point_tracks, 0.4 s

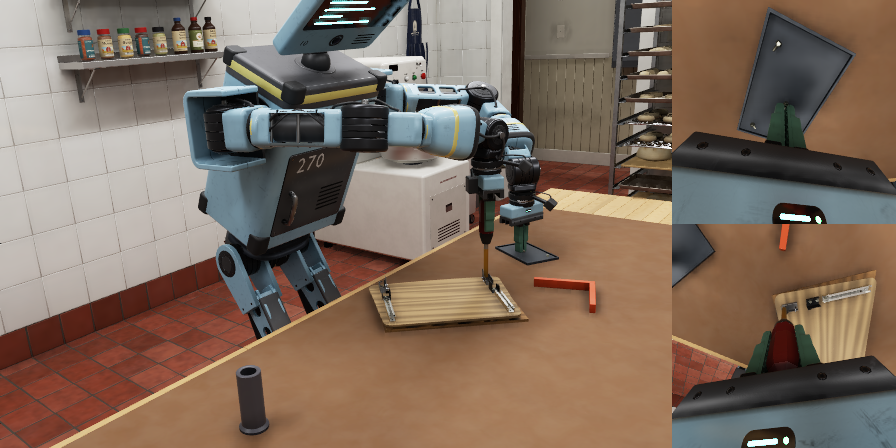R 346 -1 1460, 6 96 29, 5 29 -96, 30. L 495 62 1704, 6 96 29, -88 19 -44, 2. Base. Camera 1352, -6 -96 -29
0: (485.8, 171.6, 1.426)
1: (482.5, 219.6, 1.485)
2: (488.6, 225.9, 1.436)
10: (520.8, 202.8, 1.669)
11: (516.7, 246.9, 1.699)
12: (522.8, 245.2, 1.709)
base: (0.000, 0.000, 0.000)

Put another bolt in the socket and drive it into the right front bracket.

0: (484.1, 171.6, 1.428)
1: (483.0, 221.3, 1.472)
2: (485.5, 223.9, 1.453)
10: (520.7, 203.6, 1.670)
11: (516.8, 247.5, 1.700)
12: (522.4, 246.0, 1.709)
